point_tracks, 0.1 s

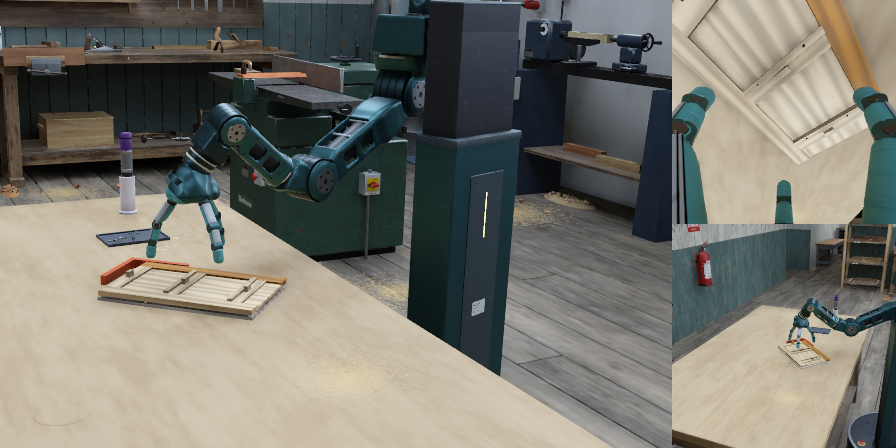R -264 47 1706, 3 98 19, 99 -5 10, 148, tips 0 -85 152, 73 42 152, -73 42 152. Base. Camera 593, 3 -97 -26
0: (191.8, 185.0, 1.683)
1: (150.7, 250.1, 1.698)
2: (240.2, 245.5, 1.715)
3: (0.000, -0.085, 0.152)
4: (0.073, 0.042, 0.152)
5: (-0.073, 0.042, 0.152)
base: (0.000, 0.000, 0.000)

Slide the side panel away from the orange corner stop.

0: (192.5, 185.0, 1.688)
1: (150.7, 248.9, 1.706)
2: (239.4, 243.0, 1.739)
3: (0.000, -0.084, 0.153)
